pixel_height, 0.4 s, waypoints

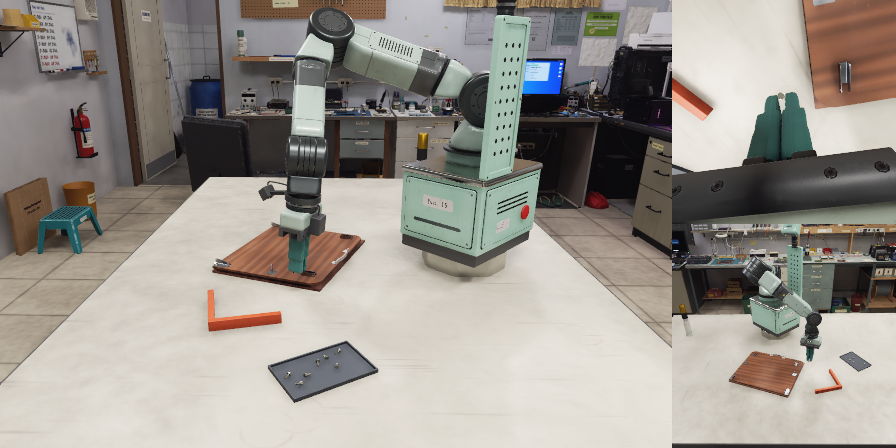R -75 416 944, -9 99 4, 36 0 93, 6. Camera 487, 0 33 94, 100 -1 0

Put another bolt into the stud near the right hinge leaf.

R290258068500449508502
